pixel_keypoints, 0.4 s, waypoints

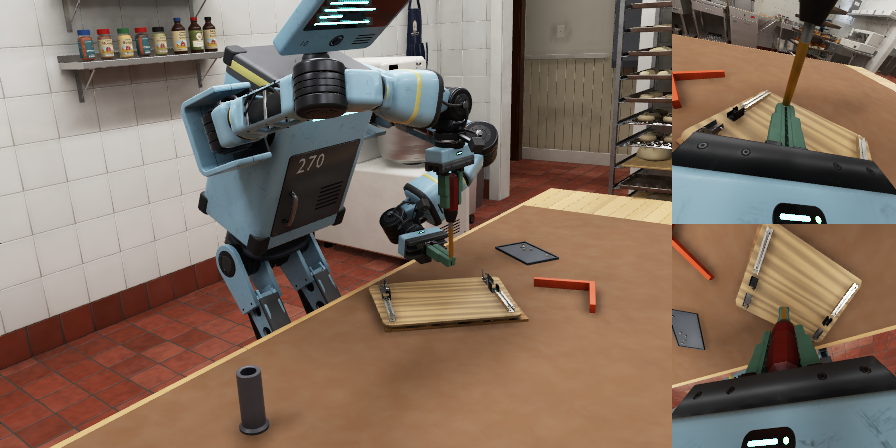R 248 -51 1378, 7 95 29, -73 24 -64, 30. L 252 81 1427, 48 37 -80, -88 19 -44, 1. Base. Camera 1352, -6 -96 -29

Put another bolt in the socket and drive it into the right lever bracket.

R612382500616463494610466508 L580521500608554501613552499 B500500500
